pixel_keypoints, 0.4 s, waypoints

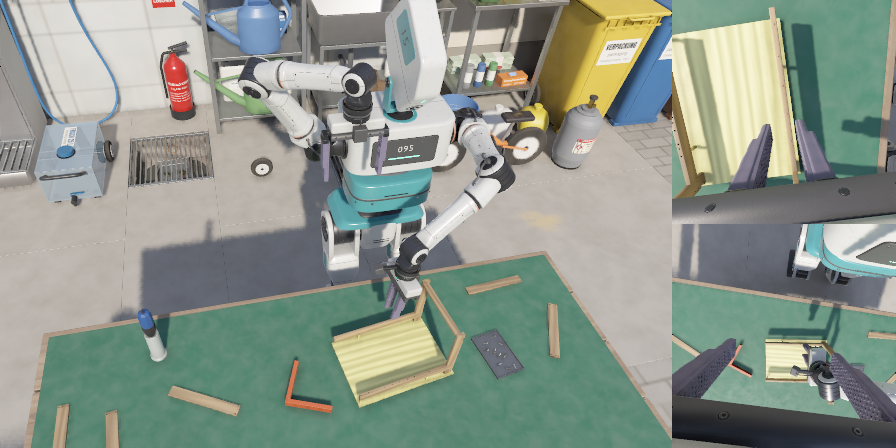R 41 -133 1322, -4 71 71, 97 -14 20, 128. L 168 257 1560, -15 72 67, -37 -67 64, 32. Base. Camera 1395, 4 -70 -71

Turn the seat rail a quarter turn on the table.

R518362500 L558608535
